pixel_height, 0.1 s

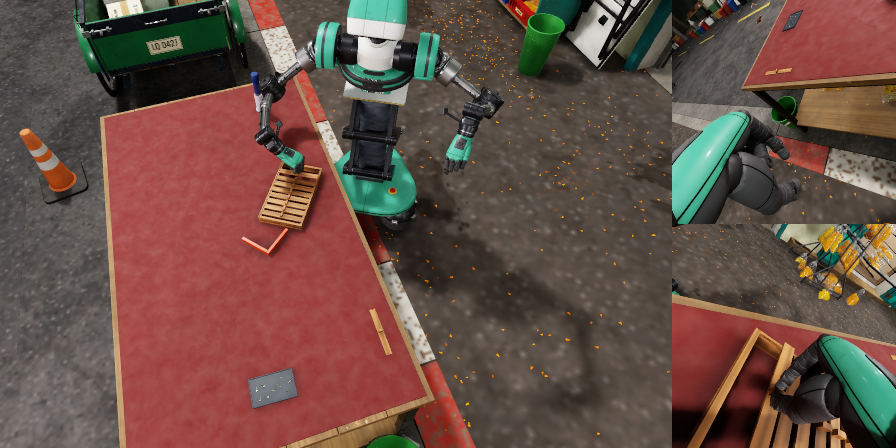R -188 1522 1314, 6 100 -2, 96 -6 -29, 0, tips 15 37 125, 16 56 126, 7 44 65, -10 42 58, -21 41 52. L 388 1318 1142, -1 100 0, 46 0 89, 14, tips 15 -26 124, 15 -67 126, 6 -43 75, -10 -40 66, -21 -39 59. Base. Camera 1579, -1 83 56, 100 2 0

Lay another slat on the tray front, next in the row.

R297171053500501499500t501510497i501490497m500500500r500499500l500500500 L448167262t500500500i500500499m500500500r500500499l500500500 B500500500
